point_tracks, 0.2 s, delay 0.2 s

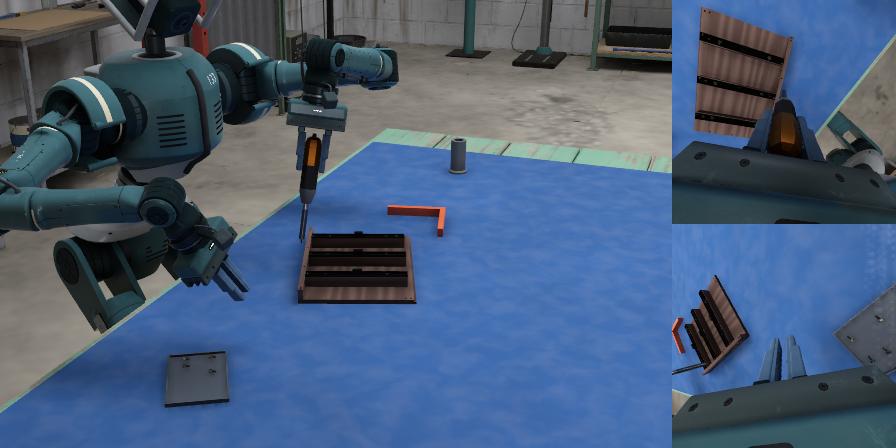R -160 109 1499, 51 69 52, -36 72 -59, 9. L -48 -113 1736, -13 97 20, -99 -12 -4, 32. Base. Camera 747, -1 -93 -37
0: (195.4, 240.0, 1.436)
1: (241.7, 282.5, 1.507)
2: (234.4, 295.7, 1.490)
10: (317.6, 101.7, 1.713)
11: (296.4, 162.5, 1.735)
12: (323.2, 165.9, 1.737)
base: (0.000, 0.000, 0.000)

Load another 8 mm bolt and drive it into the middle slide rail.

0: (197.7, 247.0, 1.417)
1: (239.0, 299.6, 1.477)
2: (223.2, 308.6, 1.473)
10: (315.6, 97.0, 1.770)
11: (310.9, 156.0, 1.813)
12: (321.0, 155.9, 1.814)
